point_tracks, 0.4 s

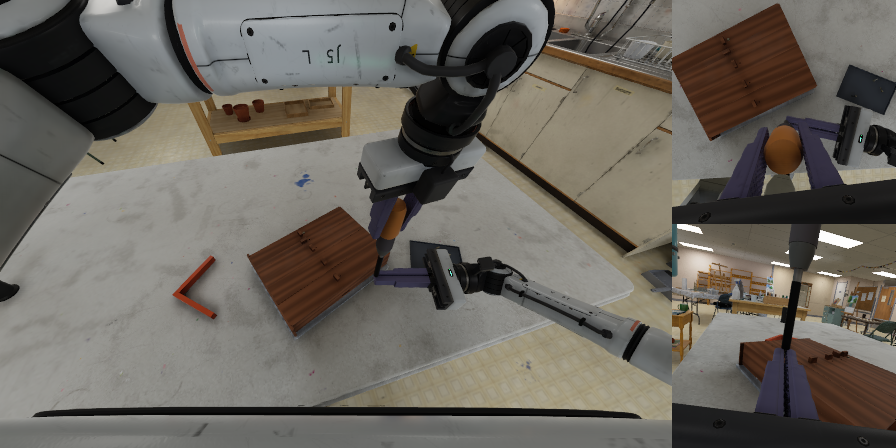R 99 122 507, -100 0 0, 0 -76 65, 3. L 87 3 376, -6 52 85, 94 -26 22, 37. Base. Head 0 50. Camera 578, 0 -64 -77
0: (431.5, 276.8, 0.508)
1: (379.2, 281.4, 0.500)
2: (377.9, 272.3, 0.515)
10: (411.3, 174.7, 0.274)
11: (401.3, 220.5, 0.383)
12: (371.3, 229.4, 0.370)
base: (0.000, 0.000, 0.000)
head: (0.002, 0.872)

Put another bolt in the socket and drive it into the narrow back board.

0: (431.9, 276.4, 0.506)
1: (379.9, 284.0, 0.493)
2: (377.8, 268.7, 0.517)
10: (411.2, 174.8, 0.274)
11: (398.7, 221.3, 0.381)
12: (374.0, 228.7, 0.371)
